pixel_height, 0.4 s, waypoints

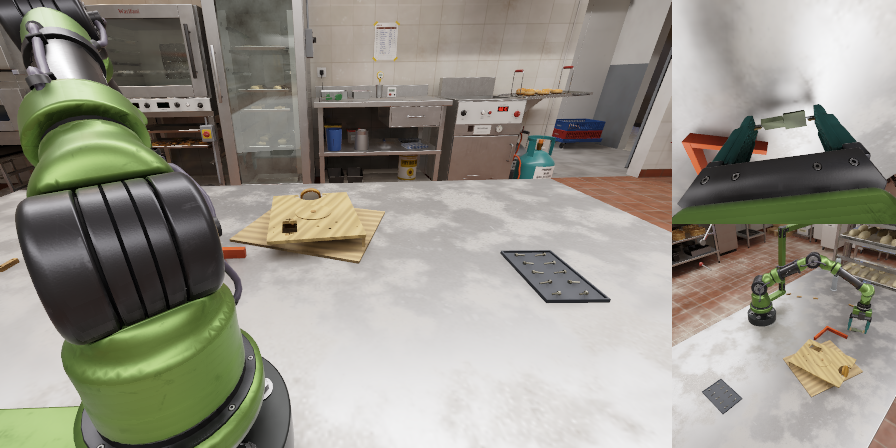R -386 285 657, 14 99 5, -39 1 92, 79. Camera 314, -1 43 90, 100 1 0

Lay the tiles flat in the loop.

R169216028501507499494
